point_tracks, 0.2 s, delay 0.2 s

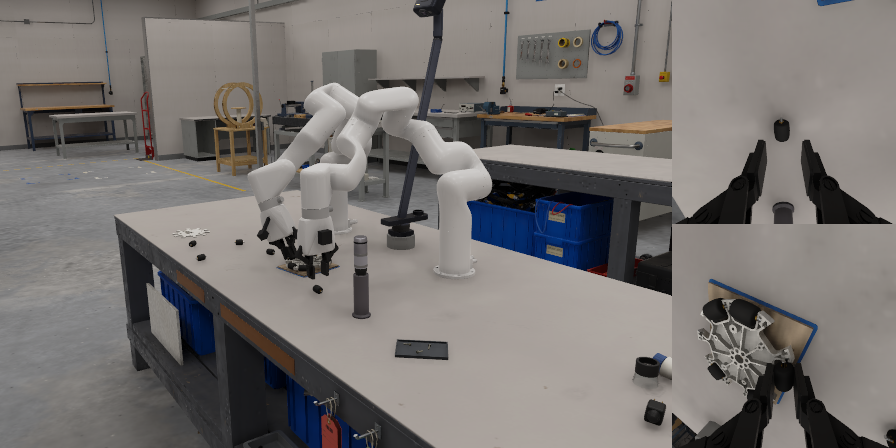R -154 87 1926, 36 93 6, -80 27 54, 20. L -51 124 1654, 3 97 24, 83 -16 53, 37. Camera 1344, -2 -97 -24
0: (274.2, 215.4, 1.918)
1: (292.4, 248.1, 1.915)
2: (283.2, 251.2, 1.937)
10: (315.1, 225.9, 1.625)
11: (325.5, 265.3, 1.669)
12: (308.2, 269.5, 1.638)

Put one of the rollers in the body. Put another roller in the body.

0: (274.1, 217.2, 1.920)
1: (289.9, 250.7, 1.923)
2: (285.3, 252.2, 1.933)
